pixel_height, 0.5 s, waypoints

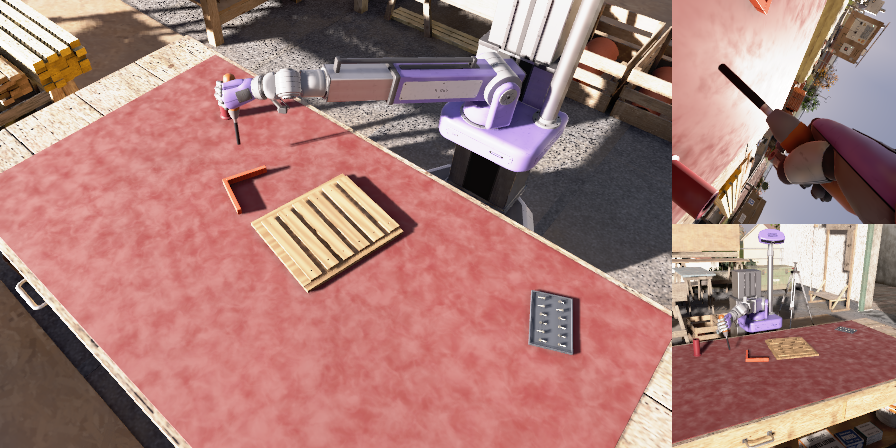R -337 922 1244, -63 28 72, -73 9 -67, 0, tips 35 66 101, 19 31 74, 5 29 74, -8 25 70, -19 27 71. Base. Camera 1092, 0 77 63, 100 0 0

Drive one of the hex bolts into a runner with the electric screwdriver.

R257135141456502481500t498504497i500498477m500500499r500503483l502500478 B500500500
